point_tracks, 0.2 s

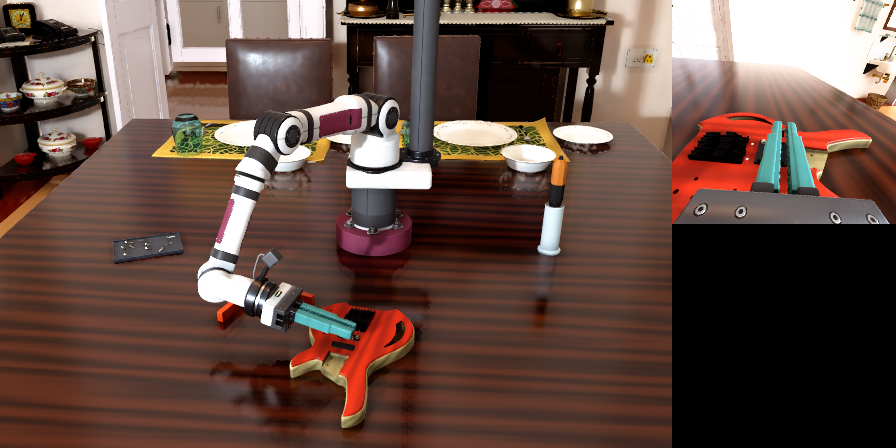R 18 174 1159, 93 31 -22, -33 39 -86, 6. Camera 1467, -1 -91 -42
0: (279.8, 304.2, 1.185)
1: (348.5, 324.3, 1.170)
2: (343.5, 332.5, 1.148)

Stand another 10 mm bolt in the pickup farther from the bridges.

0: (280.6, 305.7, 1.186)
1: (348.9, 326.6, 1.170)
2: (344.2, 334.1, 1.149)
